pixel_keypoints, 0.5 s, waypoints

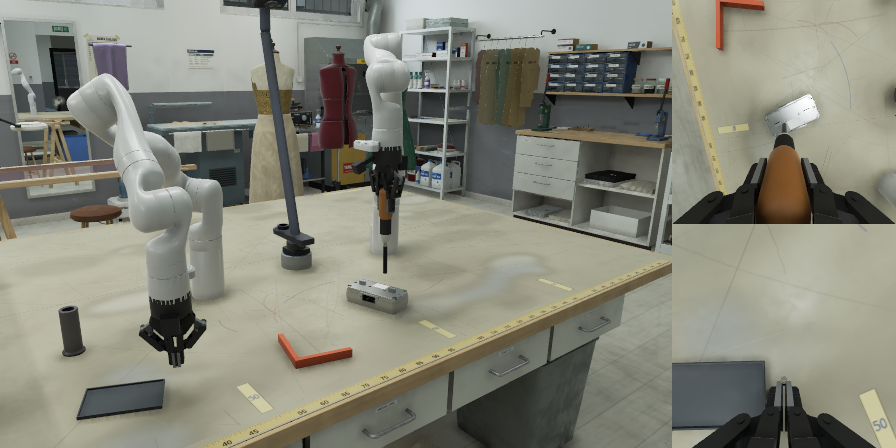R -314 257 1054, -3 91 40, 98 -6 21, 2. L 128 -55 1374, 1 96 26, -46 -23 86, 36. Camera 599, 0 -96 -27

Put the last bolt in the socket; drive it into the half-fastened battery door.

R396603593405645630411646624 L549396500545464495553468505
